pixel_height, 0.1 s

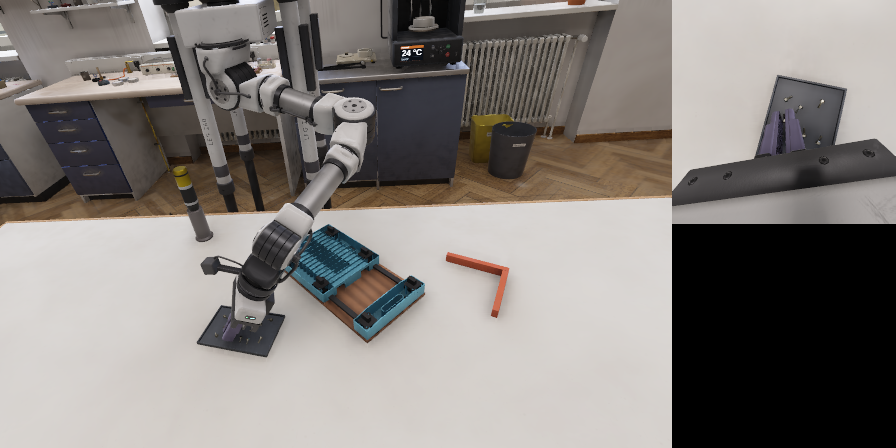R -252 554 439, -55 83 -11, -19 0 98, 6. Base. Camera 573, -5 58 81, 100 8 0

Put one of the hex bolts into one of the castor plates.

R228326031500500500494
